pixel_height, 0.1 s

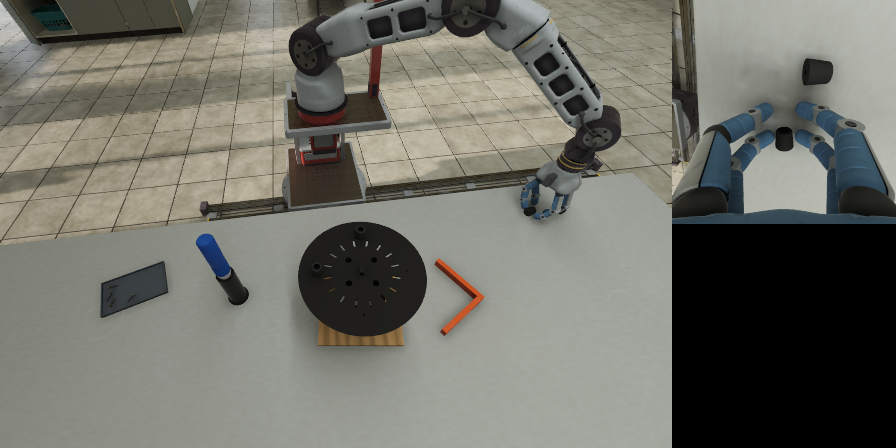R 544 656 564, -4 100 -2, 44 0 -90, 24, tips 18 -19 147, 18 21 147, -18 21 147, -18 -20 147. Base. Camera 672, -2 78 62, 100 3 0

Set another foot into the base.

R536206016500500500491t500505500i500494500m500495500r500505500
